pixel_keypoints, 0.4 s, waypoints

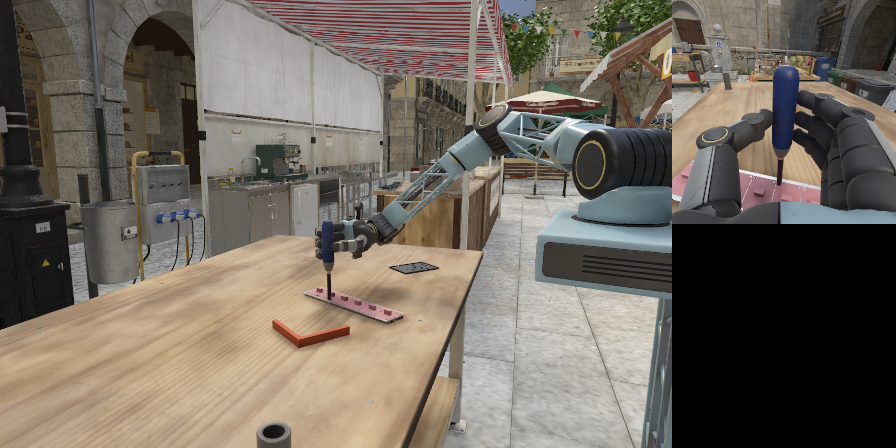R -16 56 1209, -57 15 -81, -82 -9 57, 25, tips 0 -25 175, 30 23 178, 0 23 178, -30 23 178. Base. Camera 1177, 0 -99 -16

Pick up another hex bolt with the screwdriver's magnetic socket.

R517520500498532504489530497t500524490i500484494m500486495r500486495 B500500500
